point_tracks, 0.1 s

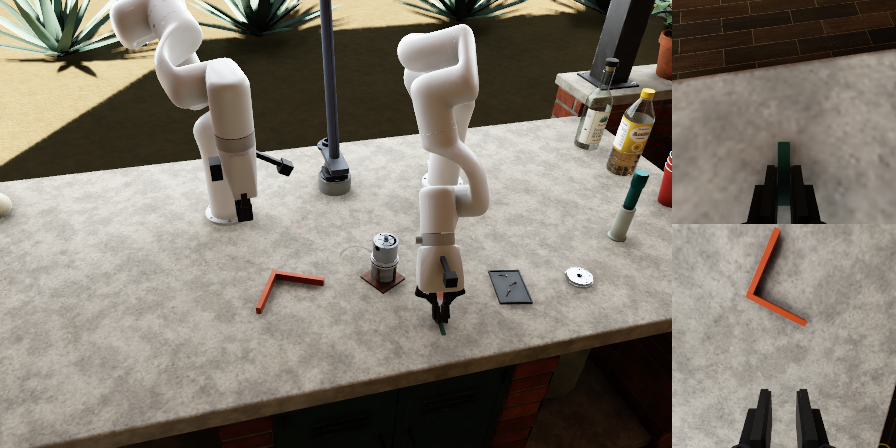R -191 -35 1130, 0 80 60, 26 58 -77, 17. L 236 197 1230, 4 100 1, -100 4 -6, 9. Camera 930, 0 -80 -61
0: (236.4, 155.7, 1.058)
1: (241.5, 201.3, 1.145)
2: (243.9, 211.4, 1.116)
10: (437.6, 257.3, 1.229)
11: (433.5, 310.9, 1.229)
12: (446.0, 310.2, 1.231)

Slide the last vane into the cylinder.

0: (236.4, 155.7, 1.058)
1: (241.5, 201.3, 1.145)
2: (243.9, 211.3, 1.116)
10: (438.0, 254.9, 1.224)
11: (435.8, 308.6, 1.224)
12: (444.6, 308.1, 1.226)
